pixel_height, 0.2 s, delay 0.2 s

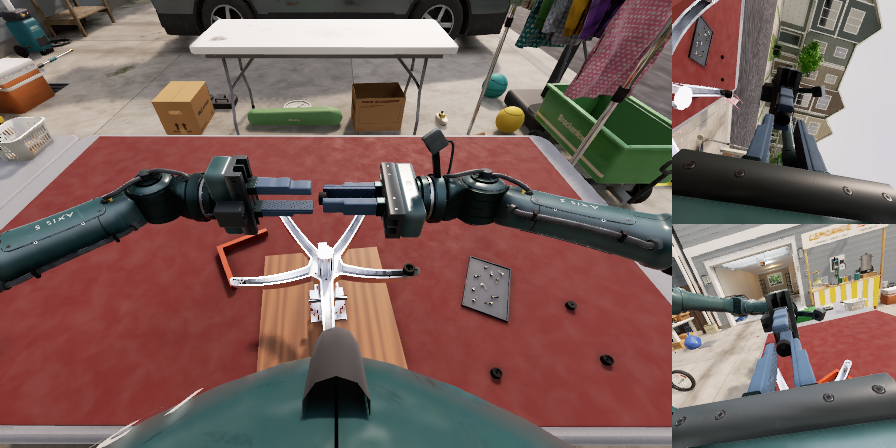R -6 279 309, -100 0 0, 0 0 100, 18. L -45 278 310, 100 0 -1, 0 -100 0, 26. Base. Head 0 47. Camera 601, 0 73 68, 100 0 0

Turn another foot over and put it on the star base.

R331198322500500500496 L313197322500500500499 B500500500
